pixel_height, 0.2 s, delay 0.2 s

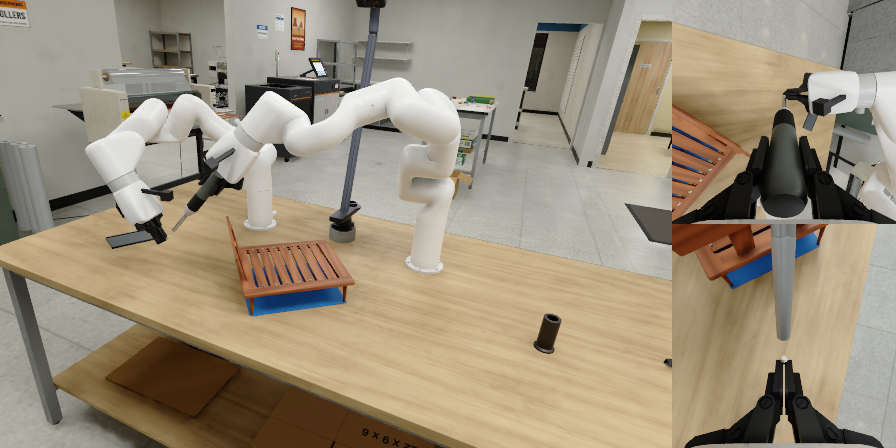R -466 488 1037, 50 86 -8, -17 0 -99, 2. L -299 323 1008, -63 77 9, -73 -63 26, 31. Camera 646, 2 38 92, 100 -5 0

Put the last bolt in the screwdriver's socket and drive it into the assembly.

R158232160500500500498 L211182324500500500469
